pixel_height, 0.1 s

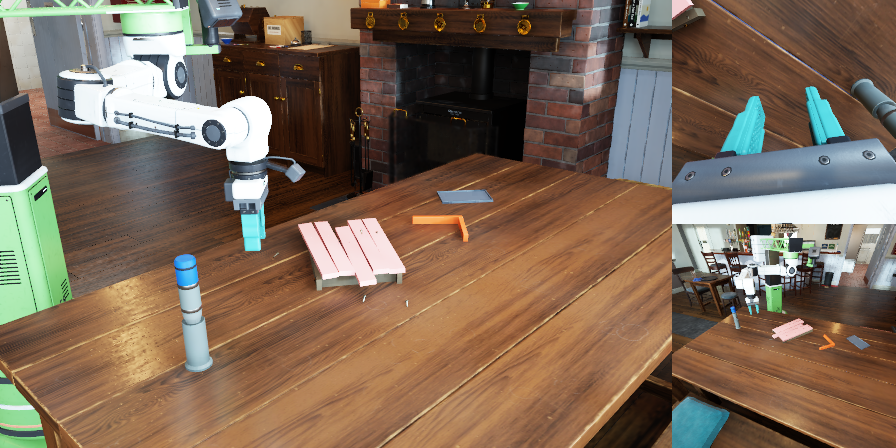R -166 453 1103, 0 100 0, -4 0 -100, 47. Base. Camera 625, -1 36 93, 100 3 0

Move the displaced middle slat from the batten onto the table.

R269239159500469500500 B500500500
